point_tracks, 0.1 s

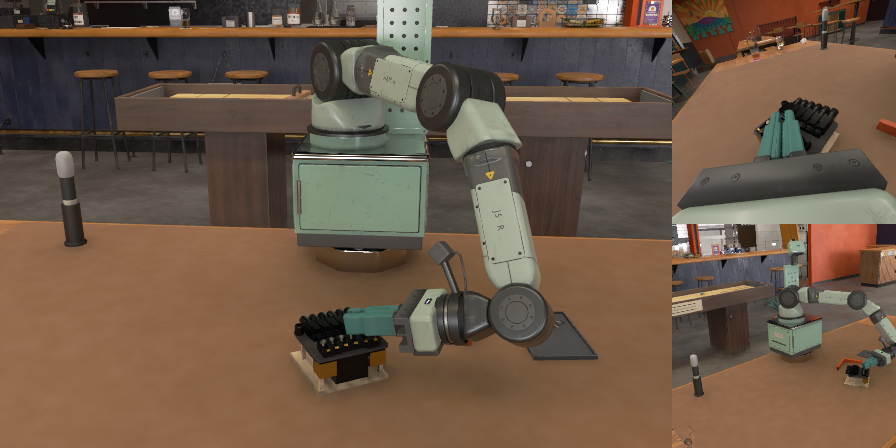R 27 134 901, -91 9 41, 36 -30 88, 6. Camera 502, 0 -95 -32
0: (439.8, 317.8, 0.852)
1: (351.5, 324.3, 0.889)
2: (357.9, 316.1, 0.912)

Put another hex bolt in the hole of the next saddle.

0: (439.7, 319.8, 0.853)
1: (352.3, 325.3, 0.893)
2: (357.2, 319.0, 0.911)
